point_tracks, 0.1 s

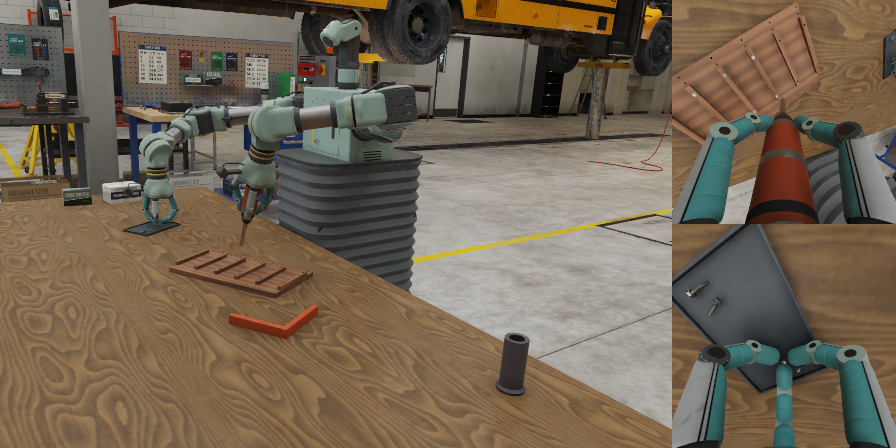R -554 2 1791, -4 96 26, -10 -27 96, 11, tips 0 -14 132, 12 7 132, -11 7 131. L -212 -33 1382, -27 79 55, -84 -47 26, 25, tips 0 21 145, 18 -10 145, -18 -11 145. Base. Camera 502, 4 -96 -27
0: (156.6, 186.0, 1.759)
1: (157.3, 224.9, 1.776)
2: (159.3, 222.2, 1.806)
3: (0.000, -0.014, 0.132)
4: (0.012, 0.007, 0.132)
5: (-0.011, 0.007, 0.131)
10: (257.5, 167.6, 1.316)
11: (240.2, 205.0, 1.388)
12: (255.1, 213.7, 1.376)
13: (0.000, 0.021, 0.145)
14: (0.018, -0.010, 0.145)
15: (-0.018, -0.011, 0.145)
base: (0.000, 0.000, 0.000)

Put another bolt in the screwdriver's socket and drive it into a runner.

0: (156.7, 185.5, 1.759)
1: (157.3, 224.4, 1.775)
2: (159.4, 221.7, 1.806)
3: (0.000, -0.015, 0.133)
4: (0.013, 0.007, 0.132)
5: (-0.012, 0.007, 0.132)
10: (257.5, 167.1, 1.316)
11: (242.7, 206.0, 1.386)
12: (252.6, 211.8, 1.378)
13: (0.001, -0.005, 0.130)
14: (-0.018, 0.010, 0.115)
15: (0.020, 0.007, 0.115)
